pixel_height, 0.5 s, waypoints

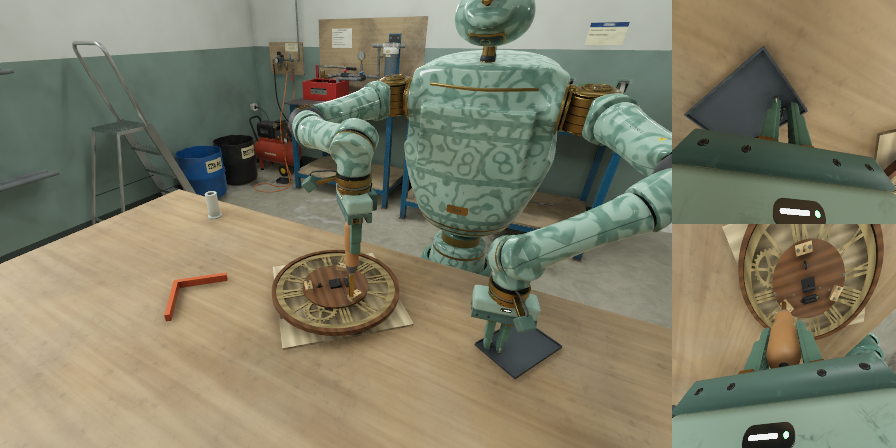R 30 391 625, 0 100 0, -19 0 98, 34. L 312 560 506, 0 100 -1, -95 0 32, 12. Base. Camera 578, -1 49 87, 100 1 0

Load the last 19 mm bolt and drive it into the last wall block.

R352243182501500500490 L493343014501500501488
